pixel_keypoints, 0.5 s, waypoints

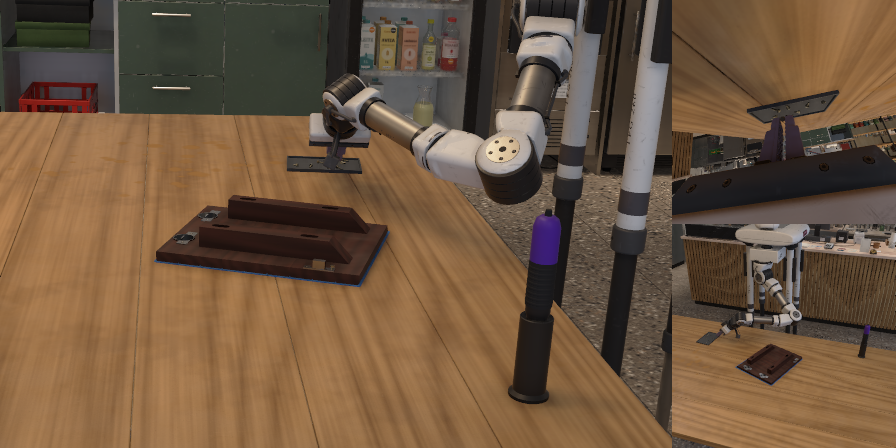R -2 -136 2159, -9 38 92, -100 -2 -9, 6. Base. Camera 591, 5 -95 -31

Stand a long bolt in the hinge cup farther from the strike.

R449322452454410433442408434 B500500500
